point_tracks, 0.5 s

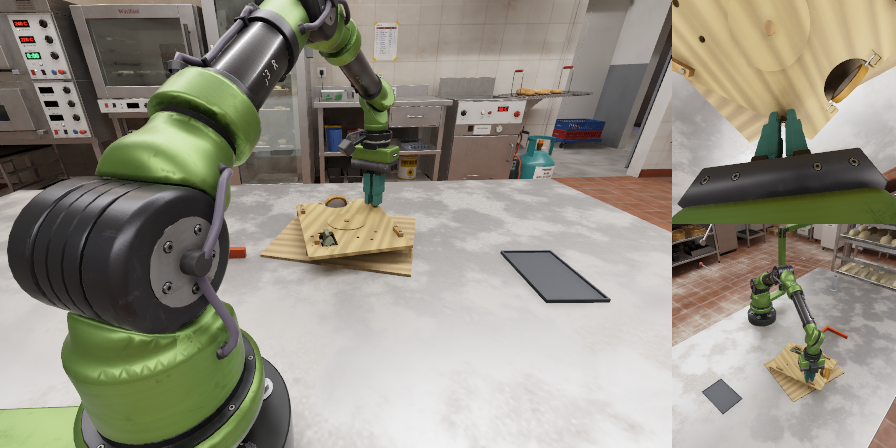R 87 -59 725, 2 90 43, -80 -24 55, 11. Camera 314, -1 -90 -43
0: (374.2, 145.6, 0.674)
1: (378.4, 199.0, 0.717)
2: (366.8, 196.3, 0.734)

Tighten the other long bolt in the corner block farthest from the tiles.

0: (377.1, 145.3, 0.672)
1: (381.3, 197.1, 0.725)
2: (368.3, 198.0, 0.721)
